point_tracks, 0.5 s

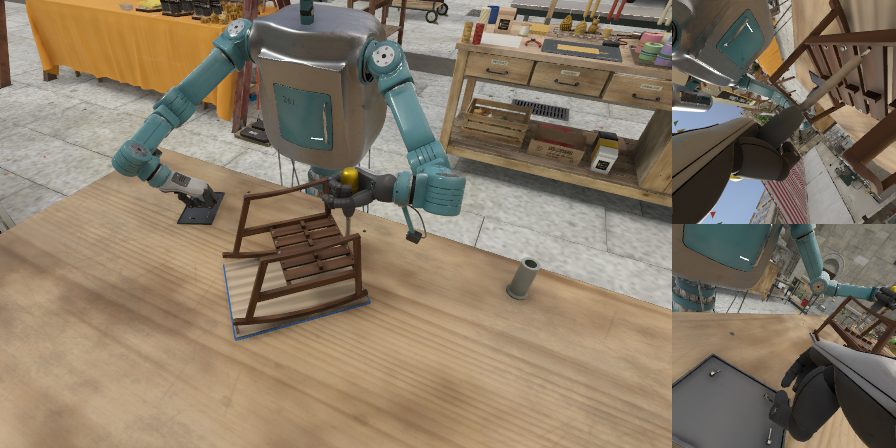R -364 -42 1040, 11 64 76, 99 1 -15, 1, tips 18 35 106, 18 59 108, 6 43 74. L -28 -52 692, -92 27 -29, 40 61 -69, 0, tips 35 -63 103, 20 -36 70, 5 -35 68. Base. Camera 678, 1 -76 -65
0: (186.3, 175.9, 0.949)
1: (200.5, 207.7, 1.042)
2: (207.5, 207.8, 1.038)
3: (0.018, 0.035, 0.106)
4: (0.018, 0.059, 0.108)
5: (0.006, 0.043, 0.074)
10: (377.5, 179.3, 0.726)
11: (321.9, 198.0, 0.685)
12: (317.9, 192.0, 0.699)
13: (0.035, -0.063, 0.103)
14: (0.020, -0.036, 0.070)
15: (0.005, -0.035, 0.068)
base: (0.000, 0.000, 0.000)

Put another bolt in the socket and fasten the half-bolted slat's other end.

0: (186.3, 175.9, 0.949)
1: (200.5, 207.7, 1.042)
2: (207.4, 207.8, 1.038)
3: (0.018, 0.036, 0.106)
4: (0.018, 0.058, 0.107)
10: (377.1, 180.1, 0.729)
11: (321.7, 198.9, 0.688)
12: (317.8, 192.9, 0.702)
13: (0.034, -0.065, 0.102)
14: (0.022, -0.046, 0.056)
15: (0.006, -0.046, 0.058)
